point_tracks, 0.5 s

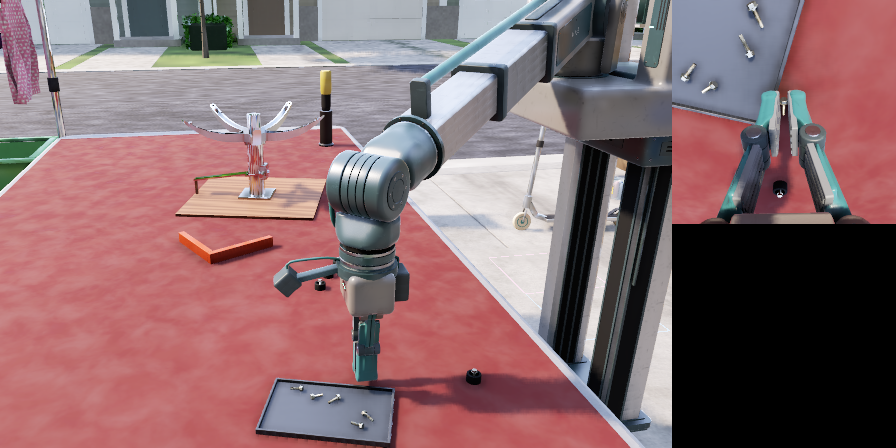R 35 171 730, 0 94 35, -17 -35 92, 6. Base. Camera 456, 0 -93 -36
0: (365.7, 274.6, 0.688)
1: (366.3, 370.0, 0.718)
2: (361.8, 357.9, 0.742)
base: (0.000, 0.000, 0.000)

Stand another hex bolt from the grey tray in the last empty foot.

0: (385.6, 233.8, 0.798)
1: (380.8, 316.6, 0.832)
2: (384.7, 309.8, 0.850)
